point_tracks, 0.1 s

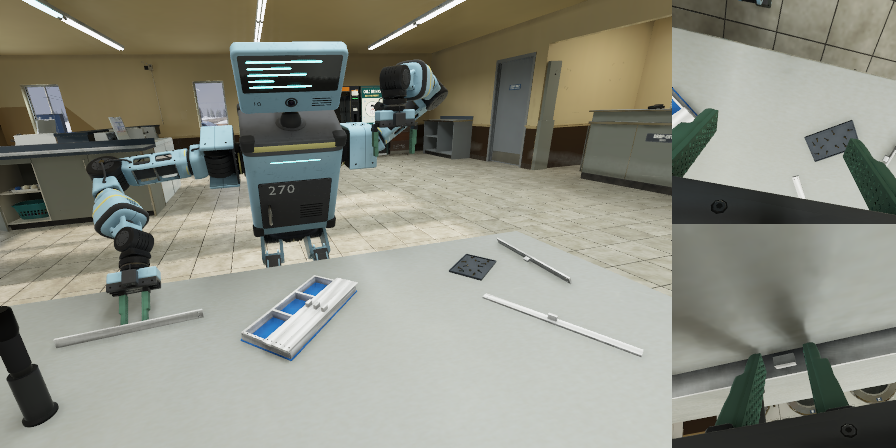R -488 231 796, 25 88 -40, 95 -14 28, 34. L 182 -227 1022, 4 95 32, 97 -12 22, 110. Base. Camera 474, -4 -95 -32
0: (133.7, 271.8, 0.845)
1: (121.4, 320.7, 0.788)
2: (146.3, 315.7, 0.803)
10: (393.7, 109.4, 0.984)
11: (412.3, 148.6, 1.037)
12: (373.5, 151.6, 1.008)
base: (0.000, 0.000, 0.000)

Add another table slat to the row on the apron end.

0: (133.7, 273.3, 0.843)
1: (121.3, 322.4, 0.787)
2: (146.3, 317.4, 0.802)
